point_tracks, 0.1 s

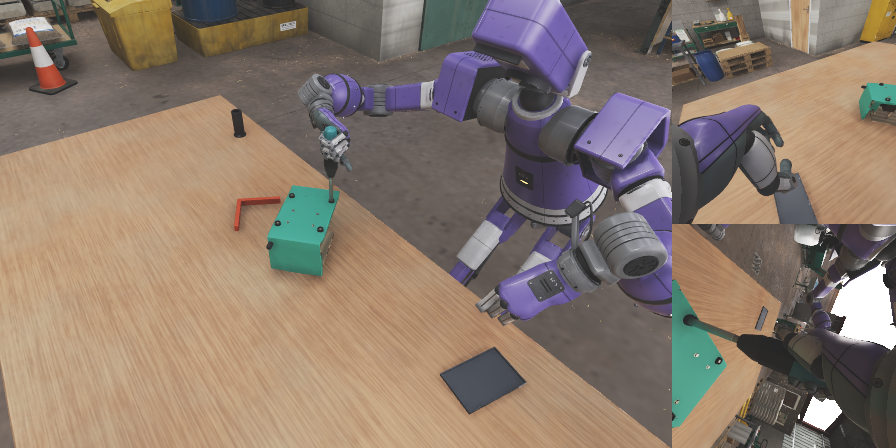R -31 -144 1053, -38 83 -40, 92 29 -27, 0, tips 64 96 79, 21 31 78, 5 27 65, -12 24 54. L 275 133 750, -10 41 91, 90 -34 26, 13, tips 18 -27 106, 18 -66 108, 6 -44 75, -10 -40 66. Base. Camera 845, 0 -76 -65
0: (340.8, 125.4, 1.101)
1: (318.1, 161.7, 1.055)
2: (325.7, 163.8, 1.050)
3: (0.064, 0.096, 0.079)
4: (0.021, 0.031, 0.078)
5: (0.005, 0.027, 0.065)
6: (-0.012, 0.024, 0.054)
10: (532.3, 280.2, 0.641)
11: (504.4, 297.3, 0.754)
12: (488.9, 304.7, 0.746)
13: (0.018, -0.027, 0.106)
14: (0.018, -0.066, 0.108)
15: (0.006, -0.044, 0.075)
16: (-0.010, -0.040, 0.066)
base: (0.000, 0.000, 0.000)

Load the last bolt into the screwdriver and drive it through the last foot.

0: (340.7, 126.7, 1.103)
1: (317.9, 162.7, 1.056)
2: (325.6, 164.8, 1.051)
3: (0.064, 0.095, 0.080)
4: (0.022, 0.031, 0.070)
5: (0.006, 0.028, 0.061)
6: (-0.011, 0.027, 0.051)
10: (532.0, 280.3, 0.641)
11: (504.2, 297.3, 0.754)
12: (488.7, 304.8, 0.746)
13: (0.018, -0.028, 0.106)
14: (0.018, -0.065, 0.108)
